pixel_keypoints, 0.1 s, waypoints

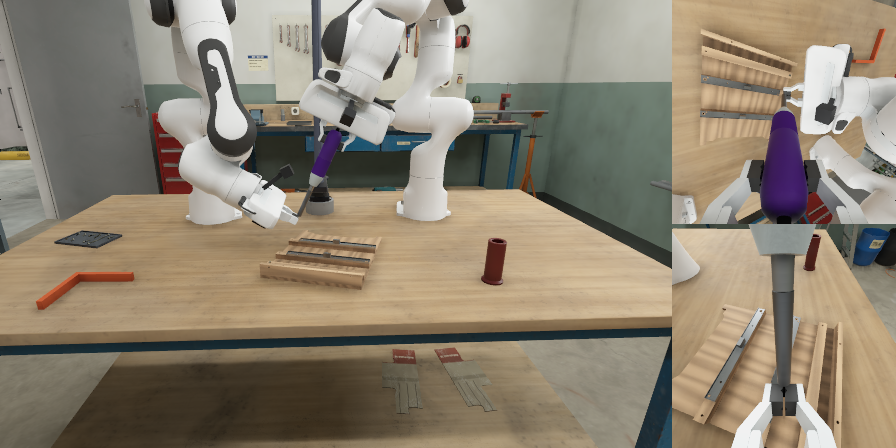R -103 -15 942, 86 47 20, 4 33 -94, 2. L -8 -187 887, -42 86 29, -91 -39 -17, 34. Camera 1186, 0 -94 -33

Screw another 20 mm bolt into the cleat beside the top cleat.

R411453499457486507456494492 L519299498492373503499378496
